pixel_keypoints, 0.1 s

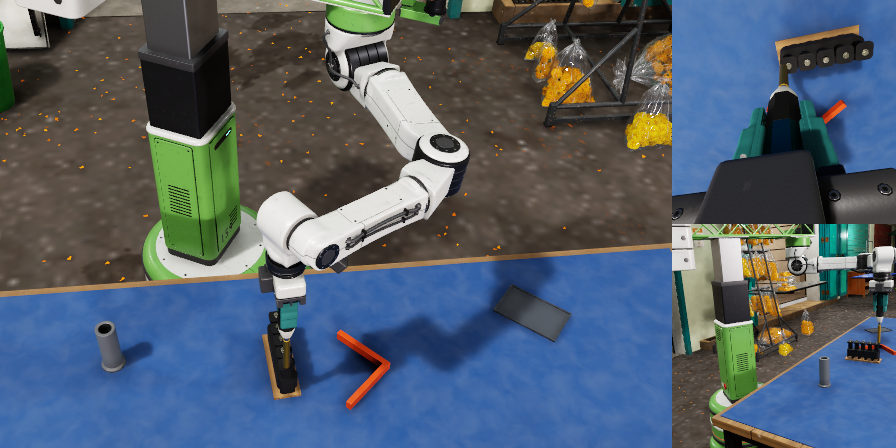R -87 158 1327, -5 73 69, -22 -68 70, 30. Base. Camera 1275, 5 -73 -68

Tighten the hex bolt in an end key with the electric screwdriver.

R450561499450637507449625491 B500500500
